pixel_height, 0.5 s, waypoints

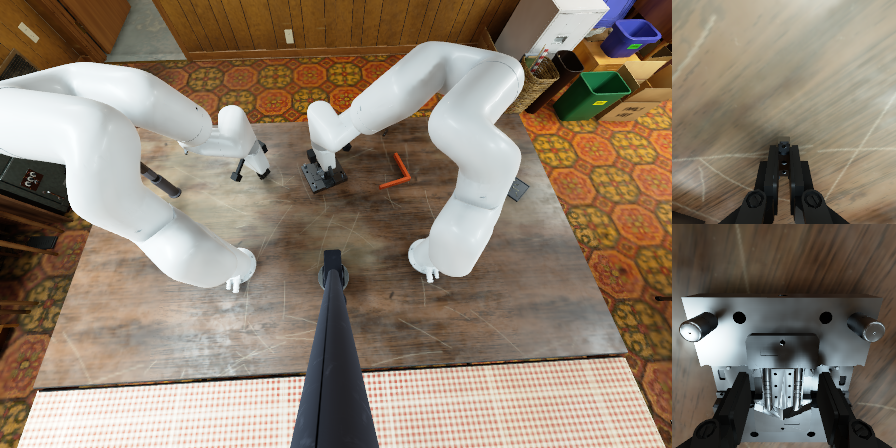R -45 740 519, 0 100 -1, 43 0 -90, 57. L -291 743 506, 0 100 0, -83 0 57, 9. Camera 782, 0 93 36, 100 0 0

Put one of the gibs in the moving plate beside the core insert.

R329154088500511500500 L261158116500520500492
